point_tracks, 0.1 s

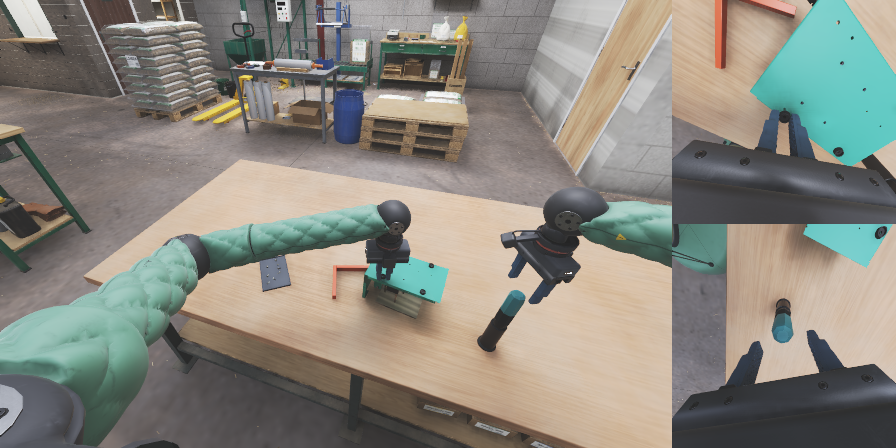R 426 139 630, 0 78 63, -13 -62 77, 62. L 137 147 802, 0 78 63, 100 -1 1, 16. Base. Camera 762, 0 -78 -63
0: (549.2, 246.2, 0.554)
1: (536.2, 299.9, 0.598)
2: (512.3, 270.9, 0.662)
10: (387.2, 243.7, 0.727)
11: (388.6, 274.1, 0.802)
12: (376.3, 274.3, 0.802)
base: (0.000, 0.000, 0.000)

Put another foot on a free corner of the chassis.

0: (549.3, 246.2, 0.554)
1: (536.3, 299.9, 0.598)
2: (512.3, 270.9, 0.662)
10: (386.0, 243.6, 0.733)
11: (387.1, 273.8, 0.808)
12: (375.8, 274.0, 0.808)
